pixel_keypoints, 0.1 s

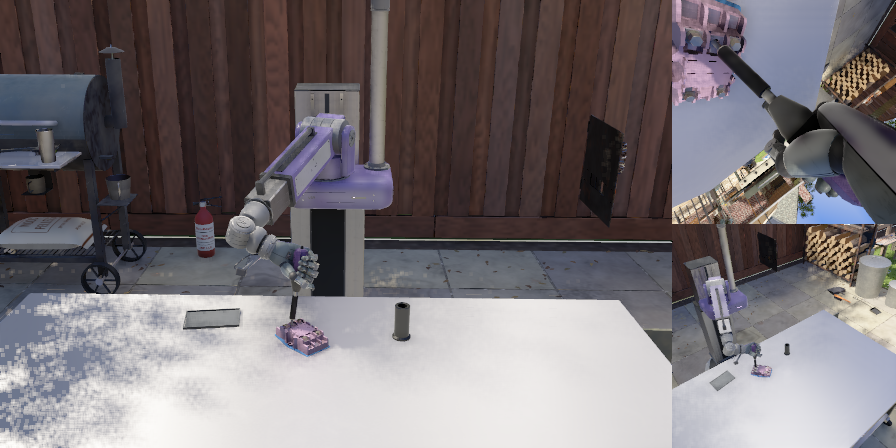R -54 141 1654, 63 40 -67, 63 24 74, 0, tips 36 65 102, 19 31 76, 5 29 74, -9 25 70, -21 27 70. Base. Camera 877, 0 -94 -35

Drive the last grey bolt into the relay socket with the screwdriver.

R450552501476582501481584501t498506496i501500481m501499496r500503482l503500481 B500500500
